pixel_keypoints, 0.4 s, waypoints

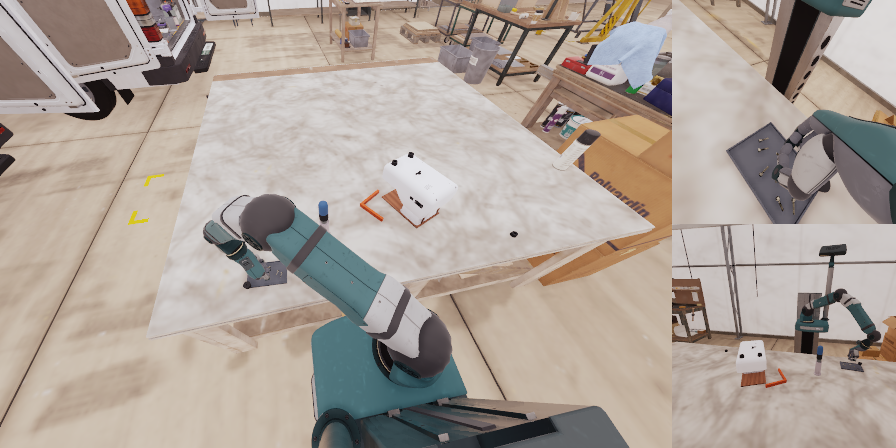R -255 164 820, 12 27 96, 46 84 -29, 0, tips 18 41 106, 19 54 108, 7 45 63. Base. Camera 801, 0 -59 -80

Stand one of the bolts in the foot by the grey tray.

R411566484429560488430568491t501504498i500497498m500500500 B500500500
